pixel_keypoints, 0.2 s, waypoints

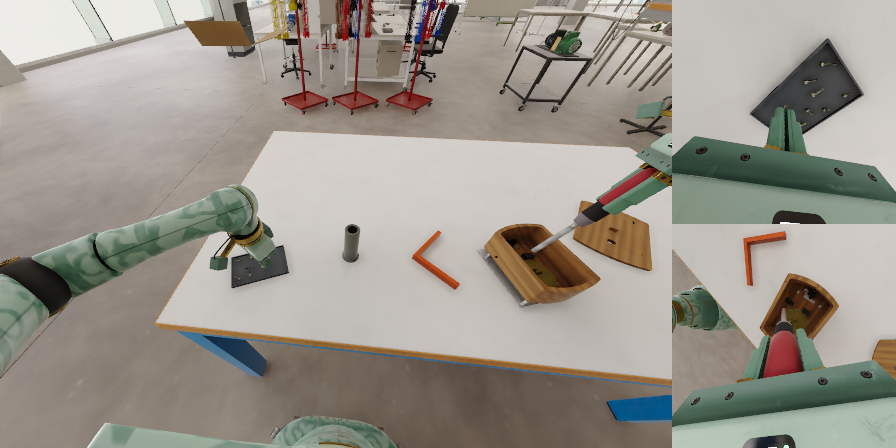R 521 -41 423, -33 66 67, 55 -45 71, 35. L -184 97 583, 4 61 79, -77 -48 42, 2. Base. Head 6 48. Camera 1299, 0 -67 -74

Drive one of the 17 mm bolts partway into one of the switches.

R853366465768463481761450465 L413520480429547498434559489
